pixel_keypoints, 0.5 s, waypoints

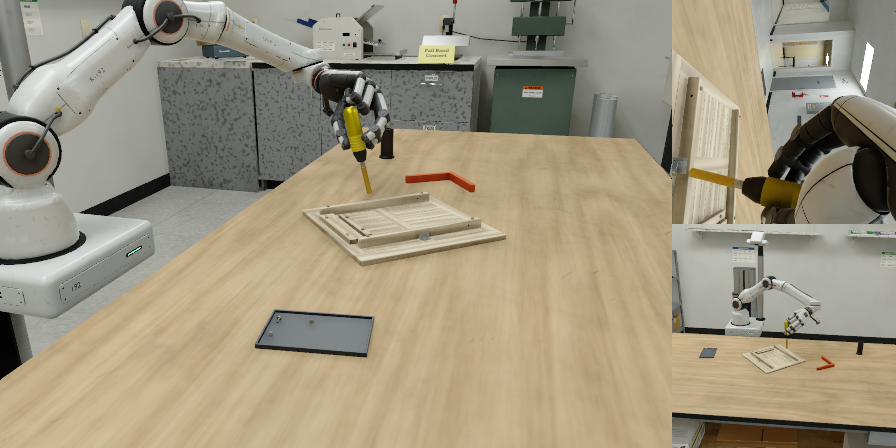R 47 -182 1222, -6 84 -54, 93 -15 -33, 27, tips 20 42 176, 33 91 178, 9 90 178, -14 61 79, -31 60 72. Base. Camera 1167, -1 -94 -34

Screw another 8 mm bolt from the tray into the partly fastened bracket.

R523313499514375497528370501t499509498i500498500m500495498r500500500l501500500 B500500500
